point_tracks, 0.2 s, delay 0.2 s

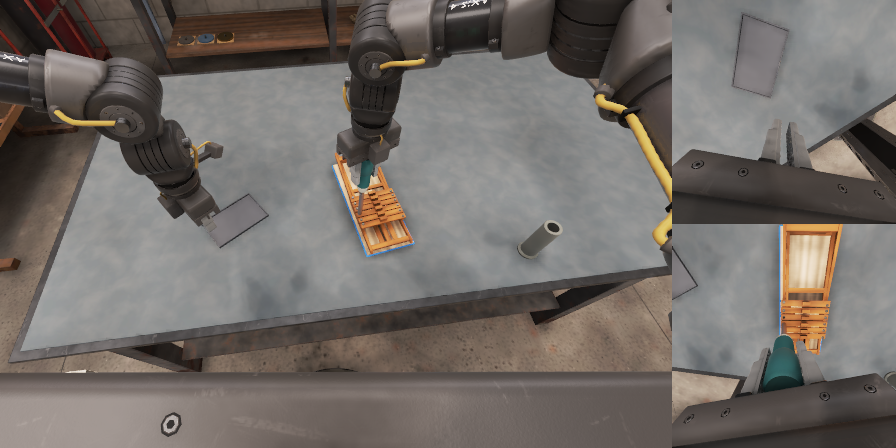R 59 -104 658, 0 52 85, 86 -43 27, 34. L -263 -2 640, 0 53 85, 71 59 -38, 9. Base. Head 0 58. Camera 695, 0 -53 -85
0: (369.0, 128.9, 0.555)
1: (352.4, 178.3, 0.651)
2: (374.1, 168.3, 0.665)
10: (181.5, 184.5, 0.538)
11: (210.2, 226.1, 0.635)
12: (202.1, 217.5, 0.646)
base: (0.000, 0.000, 0.000)
head: (-0.002, 1.012)

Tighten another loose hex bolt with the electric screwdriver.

0: (369.3, 129.5, 0.555)
1: (359.6, 175.6, 0.655)
2: (367.6, 171.9, 0.660)
10: (181.4, 184.6, 0.538)
11: (210.2, 226.2, 0.634)
12: (202.0, 217.6, 0.645)
